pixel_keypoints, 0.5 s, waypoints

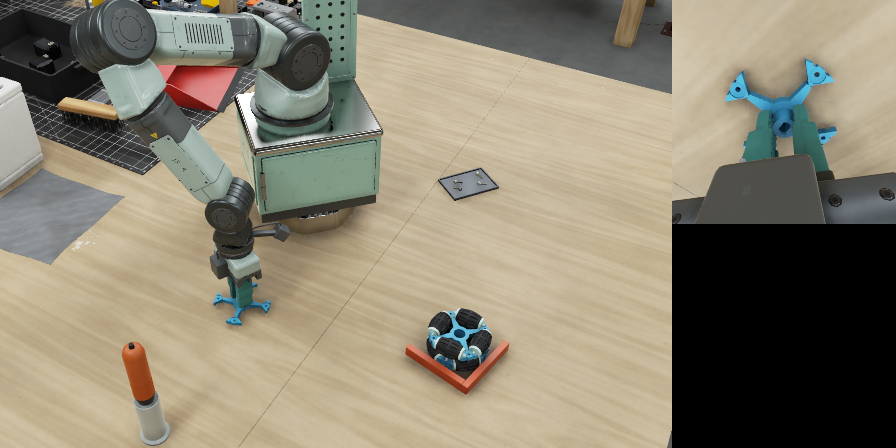R -178 134 1442, 0 75 66, -54 -56 63, 19. Camera 1082, 0 -75 -66

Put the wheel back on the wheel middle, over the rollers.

R415520471424598475414584470
